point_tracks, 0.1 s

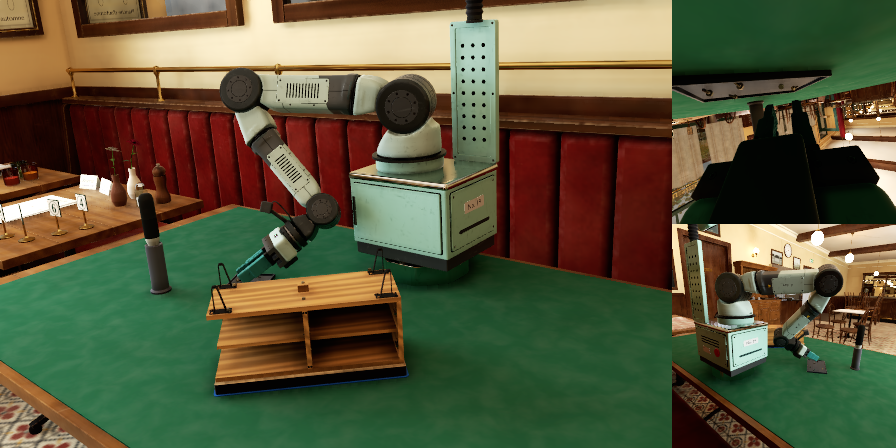R -201 111 1479, -78 62 -1, 23 27 -94, 22. Camera 573, -8 -95 -30
0: (286.3, 239.5, 1.480)
1: (242.7, 270.1, 1.499)
2: (244.6, 276.7, 1.459)

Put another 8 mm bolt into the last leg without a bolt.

0: (286.5, 240.8, 1.481)
1: (243.1, 272.3, 1.495)
2: (244.5, 277.1, 1.466)
